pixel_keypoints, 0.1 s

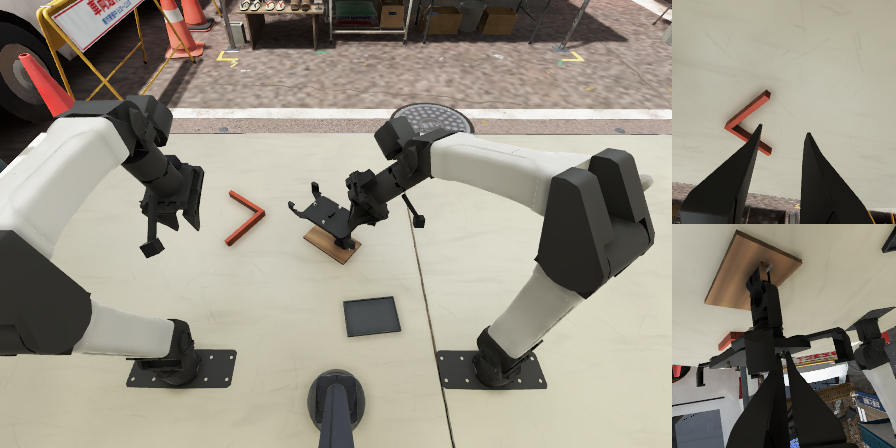R 38 -2 667, -76 46 46, 11 78 -62, 6. L -302 5 608, 1 40 92, -100 0 1, 40. Camera 639, 0 -62 -78

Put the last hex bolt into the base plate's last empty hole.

R562456500515492497517502503 L317459500335502500365502500
